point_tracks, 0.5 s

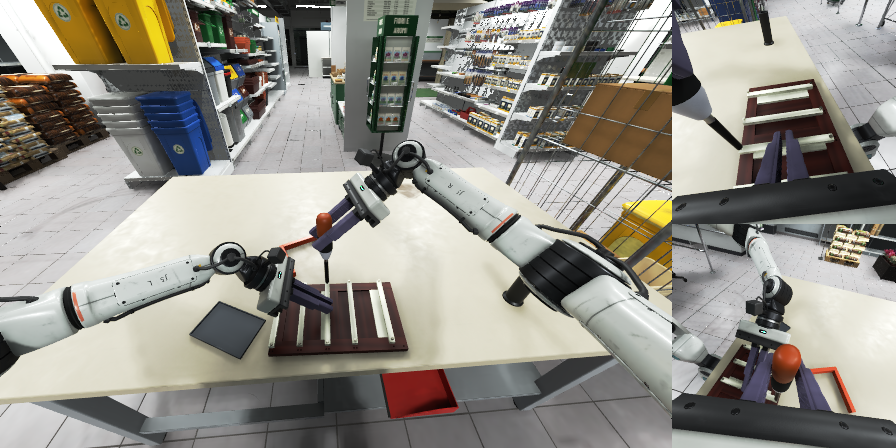R -42 33 519, -74 63 26, -24 -60 77, 35. L -24 201 556, 74 51 43, 4 61 -79, 8. Base. Head -4 38. Camera 538, 0 -79 -61
0: (356.2, 203.5, 0.488)
1: (318.8, 245.3, 0.498)
2: (314.5, 229.8, 0.540)
10: (284.7, 285.2, 0.505)
11: (325.5, 309.4, 0.545)
12: (325.5, 299.3, 0.567)
base: (0.000, 0.000, 0.000)
head: (-0.071, 0.662)

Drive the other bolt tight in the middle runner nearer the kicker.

0: (356.4, 203.1, 0.488)
1: (318.6, 243.5, 0.501)
2: (315.0, 230.7, 0.536)
10: (284.9, 285.5, 0.505)
11: (325.6, 309.8, 0.545)
12: (325.6, 299.3, 0.568)
